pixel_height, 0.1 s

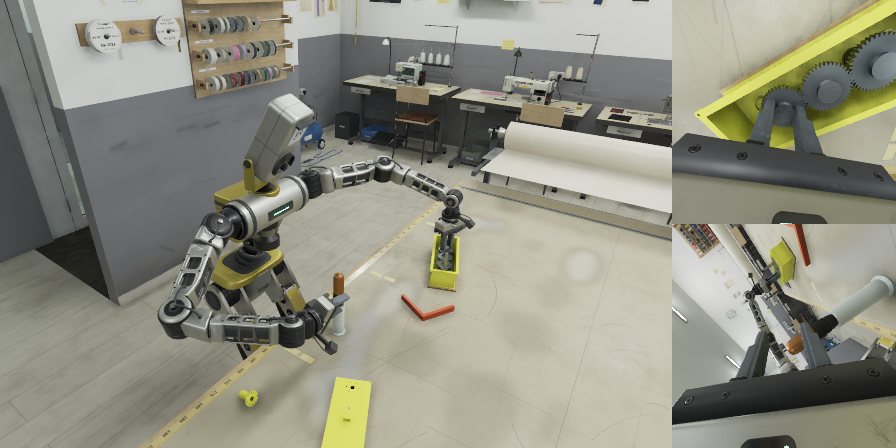R 21 778 967, 57 21 79, -39 92 4, 40. L 443 904 1483, 0 100 0, -83 0 -56, 24. Base. Camera 982, 0 48 88, 100 -1 0

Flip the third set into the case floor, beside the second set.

R340303205 L445246078500500500514 B500500500
